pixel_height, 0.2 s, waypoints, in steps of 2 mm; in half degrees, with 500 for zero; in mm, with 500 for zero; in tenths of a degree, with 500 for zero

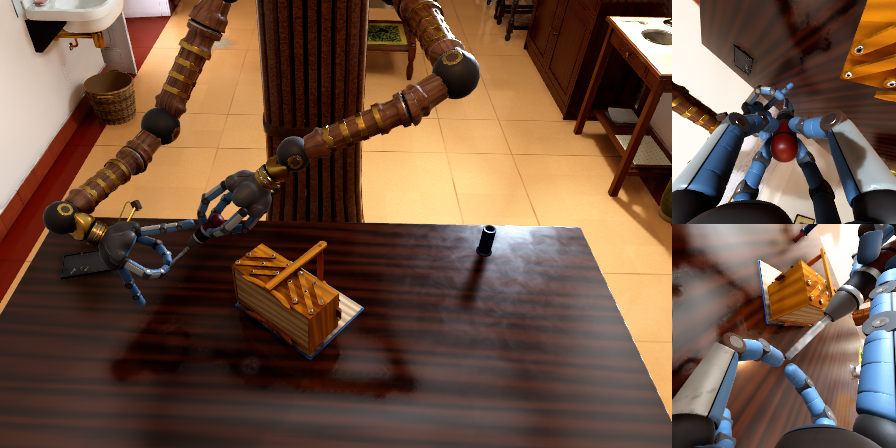R -413 1060 1027, 84 54 -4, 7 -19 -98, 10, tips 0 -15 163, 143 0 160, 0 15 163, -144 0 160. L -291 941 1058, -73 66 -15, 67 74 3, 28, tips 0 23 177, 22 0 177, 0 -24 178, -24 0 178. Base. Camera 1982, 1 66 75, 100 -2 0

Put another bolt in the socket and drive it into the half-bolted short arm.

R138260456492493523501t500500500i503500497m500500500r497500498 L234218535496508483486t498472482i466499476m499543468r540499472 B500500500
